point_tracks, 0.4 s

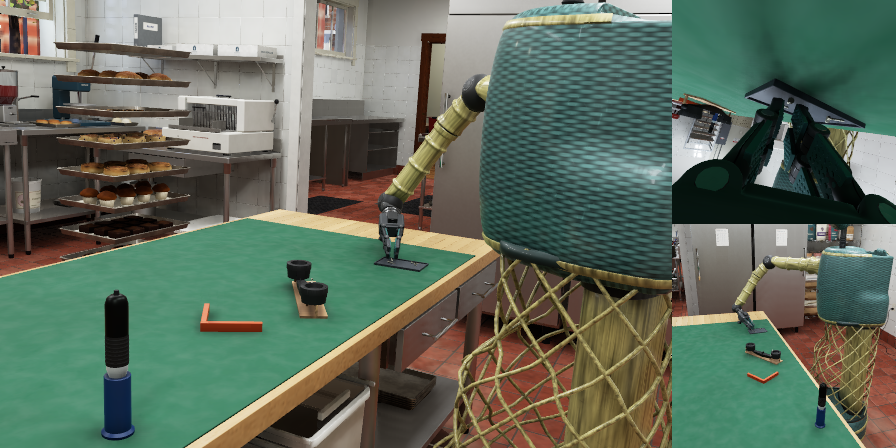R 178 81 2117, -3 66 -75, 100 6 0, 13. Base. Camera 523, 5 -98 -20
0: (390.3, 223.6, 2.208)
1: (386.3, 248.2, 2.117)
2: (396.6, 248.8, 2.117)
base: (0.000, 0.000, 0.000)

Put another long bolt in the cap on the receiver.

0: (390.1, 225.0, 2.209)
1: (386.1, 249.7, 2.118)
2: (396.4, 250.3, 2.119)
